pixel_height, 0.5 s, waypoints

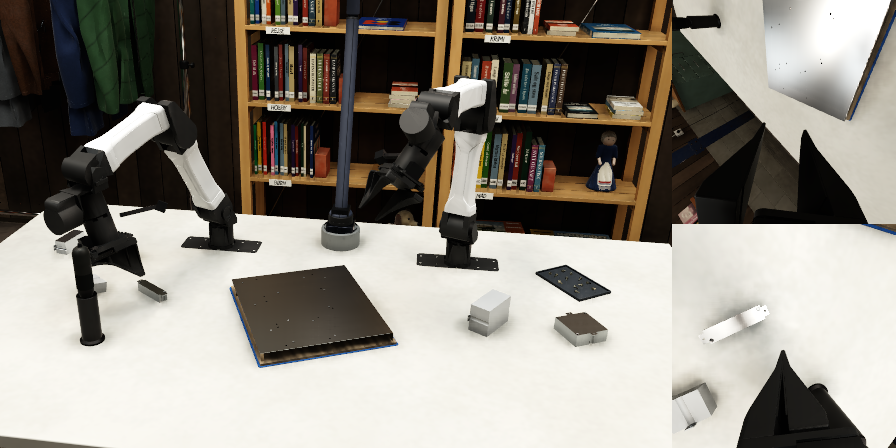R -400 700 1353, 29 95 -10, 57 -26 -78, 0. L 80 548 1341, -55 74 -39, 79 61 5, 40. Camera 791, 1 40 92, 100 -2 0

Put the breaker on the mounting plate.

R130268089501497506513 L370209243
